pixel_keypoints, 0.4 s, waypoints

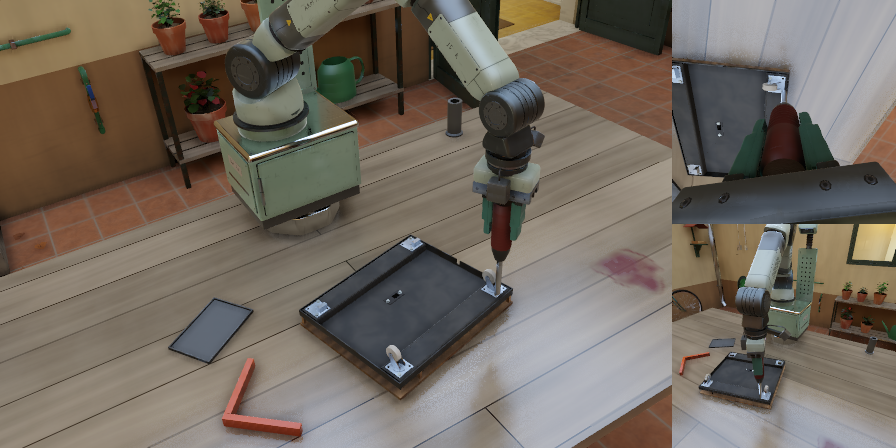R 283 6 1097, 9 81 58, 85 24 -46, 35. Camera 869, -9 -81 -58

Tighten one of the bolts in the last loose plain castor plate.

R667410501657499494668502509
